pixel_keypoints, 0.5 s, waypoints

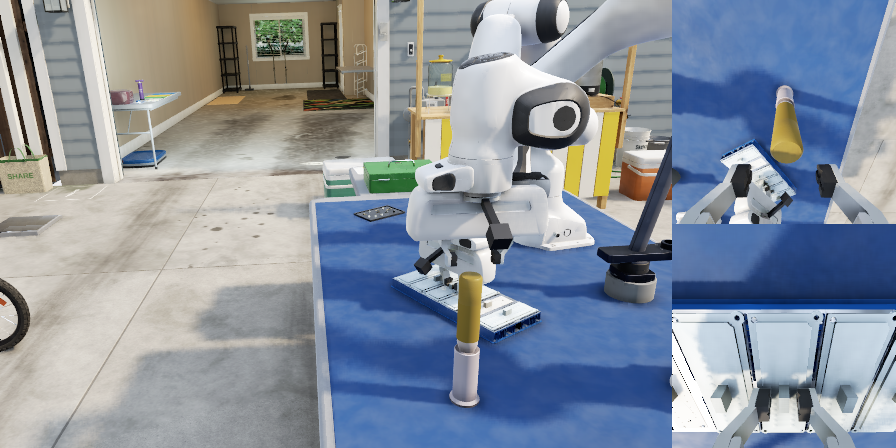R 264 133 1196, 3 94 33, -55 -26 80, 22. L 206 48 791, 3 94 33, -100 4 -4, 56. Camera 1322, -3 -95 -33

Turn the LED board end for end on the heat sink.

R613477512615554516607549507 L641430500611549500661545500
